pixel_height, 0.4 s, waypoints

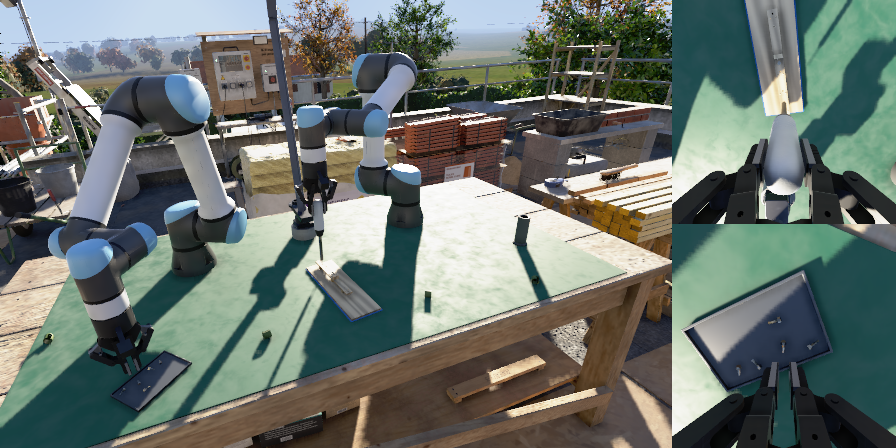R -493 618 631, 0 100 0, -78 0 -63, 10. L -79 447 1076, 1 100 -1, -94 0 -35, 32. Camera 676, -2 43 90, 100 5 0

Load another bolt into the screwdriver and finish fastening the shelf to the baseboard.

R131364051 L317207225500500500490
